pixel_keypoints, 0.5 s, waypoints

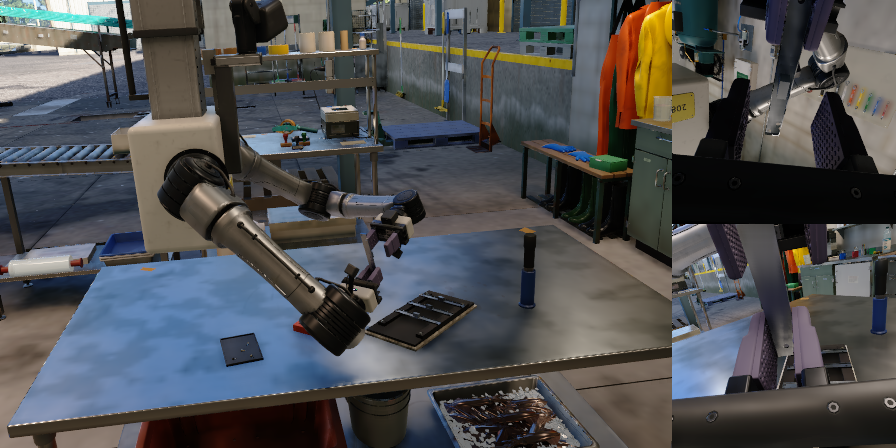R 93 126 1568, 51 -59 62, 82 13 -55, 16. L 106 56 1570, -52 58 -63, 82 13 -56, 50. Base. Camera 819, -5 -95 -31

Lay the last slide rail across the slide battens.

R511622500532573497539576503 L562492500552536500528530500 B517500505
